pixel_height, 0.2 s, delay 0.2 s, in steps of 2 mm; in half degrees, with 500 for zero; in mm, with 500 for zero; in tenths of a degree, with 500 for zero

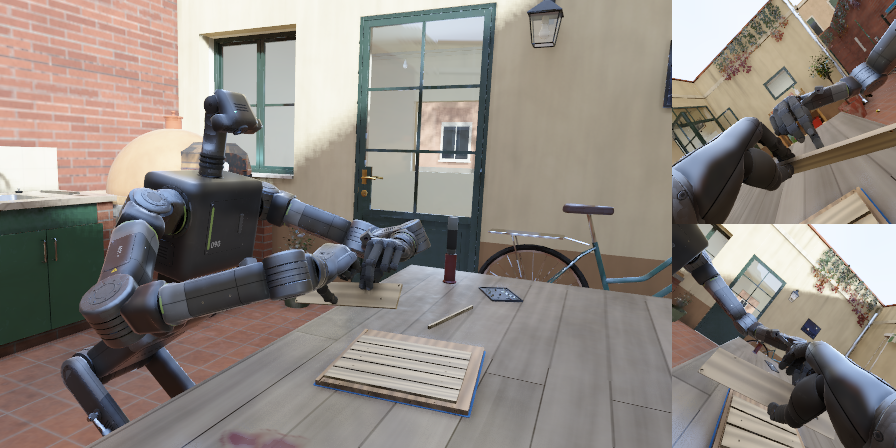R 13 255 965, 32 71 63, 32 -71 63, 51, tips 15 14 124, 24 80 125, 6 79 125, -10 40 66, -22 39 59. L 70 254 964, -32 71 -62, 33 70 63, 0, tips 13 -36 124, 24 -49 125, 7 -53 126, -10 -43 56, -22 -42 51. Base. Camera 1198, 0 14 99, 100 -3 0

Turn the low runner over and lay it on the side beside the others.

R334274482500500500501t500500500i500500500m500500500r500500500l500500500 L367283472500500500499t504485495i499503499m499507497r500500500l501501500 B500500500
